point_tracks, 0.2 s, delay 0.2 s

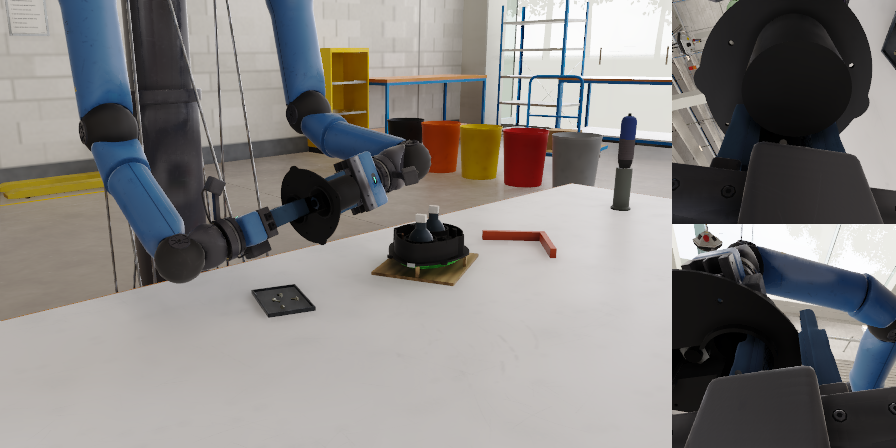R -71 -25 1099, 75 -35 56, -55 14 82, 26. L -29 -36 1043, -74 35 -57, 37 93 10, 34. Base. Camera 389, -1 -97 -25
0: (235.5, 233.5, 1.031)
1: (300.7, 206.2, 1.080)
2: (287.3, 210.6, 1.118)
10: (369.6, 178.1, 1.112)
11: (323.4, 216.2, 1.046)
12: (311.3, 185.7, 1.041)
base: (0.000, 0.000, 0.000)

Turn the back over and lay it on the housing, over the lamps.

0: (235.6, 233.5, 1.031)
1: (303.0, 205.5, 1.074)
2: (285.3, 211.4, 1.124)
10: (369.3, 178.1, 1.112)
11: (322.0, 213.3, 1.045)
12: (312.1, 188.4, 1.041)
